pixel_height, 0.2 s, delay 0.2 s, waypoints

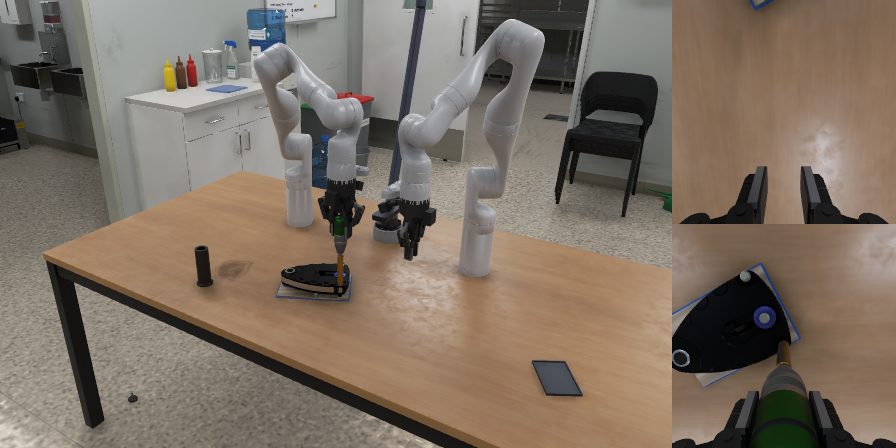R 14 628 1348, -1 100 -1, 84 0 -54, 35. L 194 653 1277, 0 100 0, 54 0 84, 24. Camera 844, 0 42 91, 100 0 0

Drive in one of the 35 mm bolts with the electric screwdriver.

R340230208501500499465 L410248191501500501500
